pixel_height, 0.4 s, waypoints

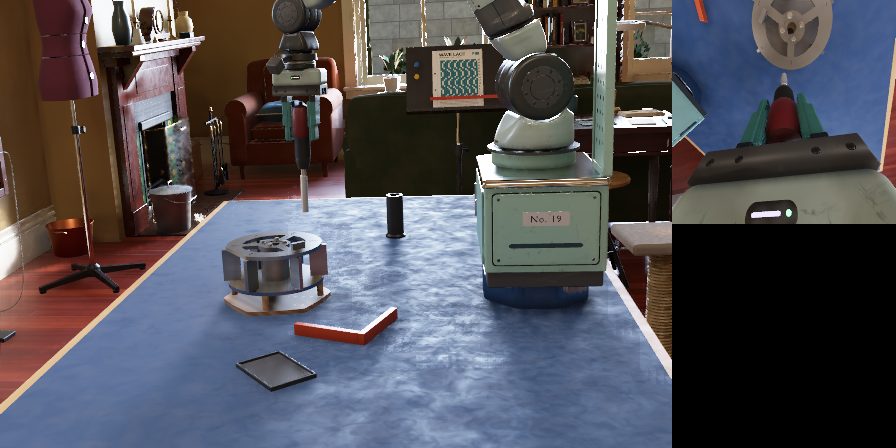R -77 228 1621, -2 100 -5, -96 0 27, 37. Camera 528, -1 25 97, 100 5 0

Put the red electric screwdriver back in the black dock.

R338125293496546502463
